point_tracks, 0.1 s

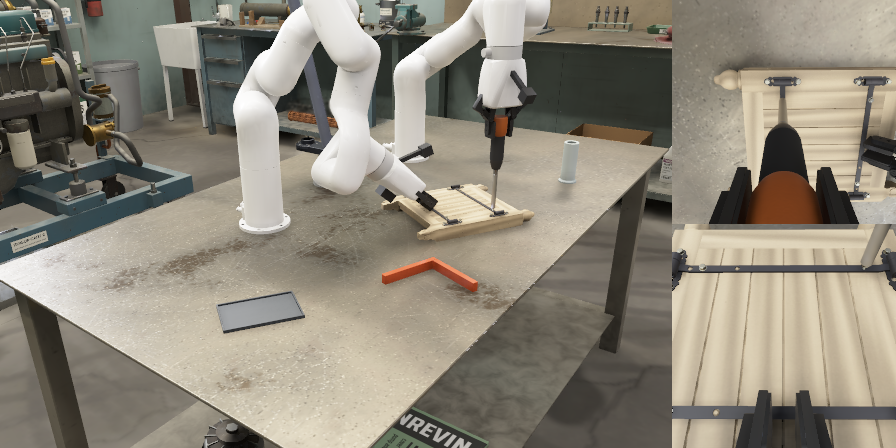R 214 -59 1485, 73 48 49, 35 36 -86, 14. L 369 -221 1397, 3 93 36, -94 15 -31, 37. Camera 596, -3 -92 -39
0: (390.0, 172.7, 1.426)
1: (420.7, 196.3, 1.500)
2: (427.5, 200.9, 1.471)
10: (501.8, 71.1, 1.353)
11: (487.2, 126.6, 1.388)
12: (508.8, 124.0, 1.406)

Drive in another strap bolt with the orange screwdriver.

0: (389.9, 174.2, 1.428)
1: (420.3, 198.1, 1.502)
2: (427.0, 202.8, 1.472)
10: (501.7, 71.6, 1.354)
11: (494.3, 126.2, 1.394)
12: (501.8, 125.3, 1.400)
